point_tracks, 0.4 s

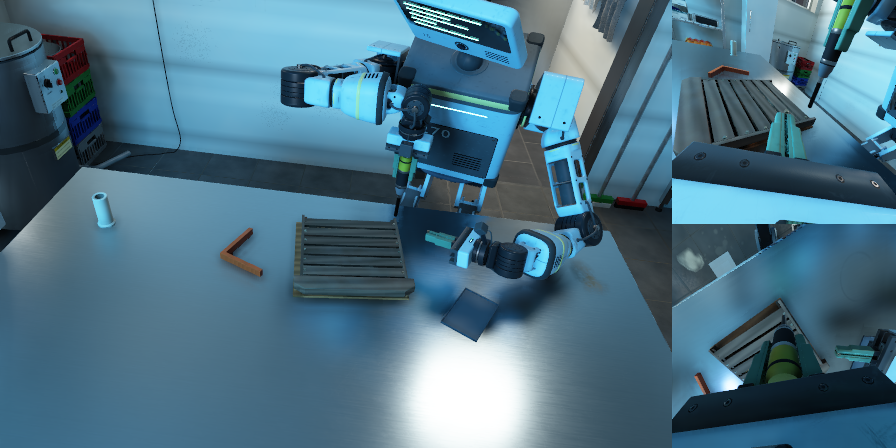R 182 -135 1340, -7 77 63, 94 26 -21, 32. L 250 33 1305, -84 -27 47, 54 -50 68, 2. Base. Camera 937, 7 -78 -63
0: (409.8, 133.5, 1.265)
1: (393.0, 170.6, 1.346)
2: (411.8, 175.2, 1.335)
10: (474.6, 248.9, 1.248)
11: (431.9, 233.4, 1.312)
12: (428.5, 237.6, 1.297)
base: (0.000, 0.000, 0.000)

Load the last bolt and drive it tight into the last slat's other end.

0: (420.3, 119.4, 1.207)
1: (405.4, 159.9, 1.287)
2: (418.4, 163.1, 1.279)
10: (474.7, 248.7, 1.248)
11: (432.2, 233.1, 1.313)
12: (428.5, 237.7, 1.297)
